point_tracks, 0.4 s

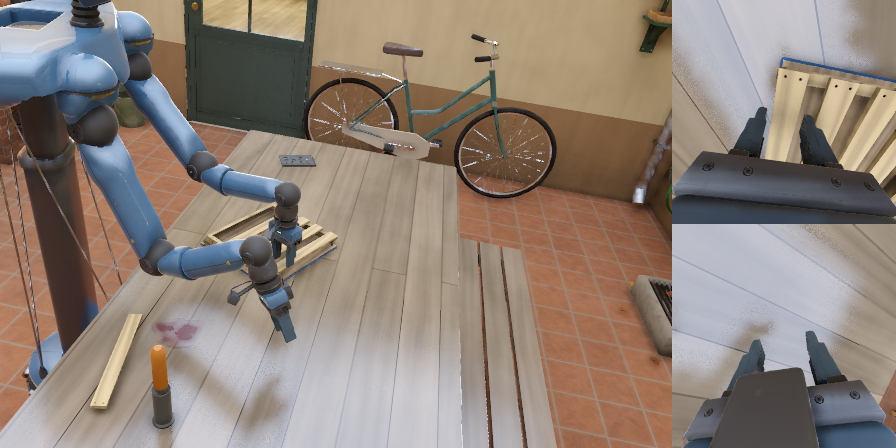R -125 261 1344, 26 89 37, 42 24 -87, 56. L -159 104 1652, -11 83 54, -78 -41 48, 44. Base. Camera 1065, 12 -84 -54
0: (269.0, 288.0, 1.299)
1: (278.9, 323.1, 1.377)
2: (289.5, 335.8, 1.310)
10: (284.6, 224.4, 1.587)
11: (274.6, 252.9, 1.667)
12: (290.2, 262.2, 1.636)
base: (0.000, 0.000, 0.000)

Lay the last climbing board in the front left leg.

0: (268.9, 288.0, 1.299)
1: (278.8, 323.1, 1.377)
2: (289.5, 335.8, 1.310)
10: (296.9, 203.2, 1.591)
11: (290.8, 236.0, 1.665)
12: (307.8, 241.6, 1.632)
